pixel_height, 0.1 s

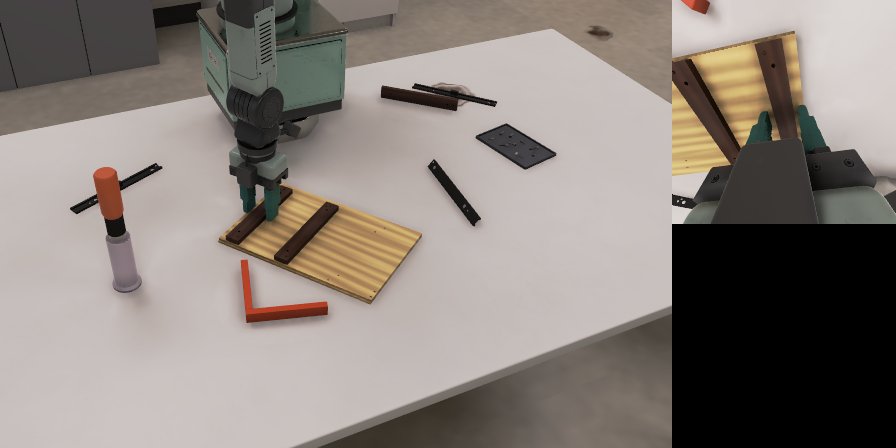R -120 857 1111, 0 100 0, -87 0 49, 40. Camera 884, 1 63 78, 100 -2 0

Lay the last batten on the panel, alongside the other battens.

R261202039500499500500
